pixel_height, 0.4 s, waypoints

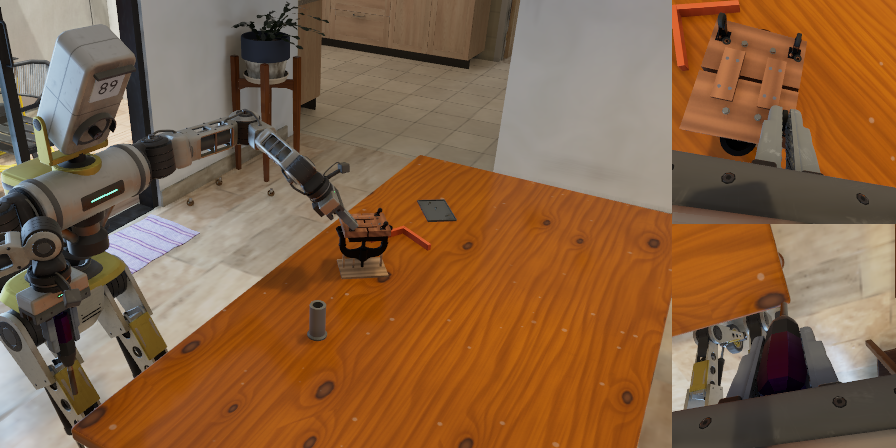R -467 768 961, 1 100 0, -55 0 -84, 32. L 71 825 1545, 65 75 10, 15 0 -99, 6. Base. Camera 993, 2 47 88, 100 -3 0

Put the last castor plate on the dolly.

R063338225501501501490 L351223164500500501494 B500500500
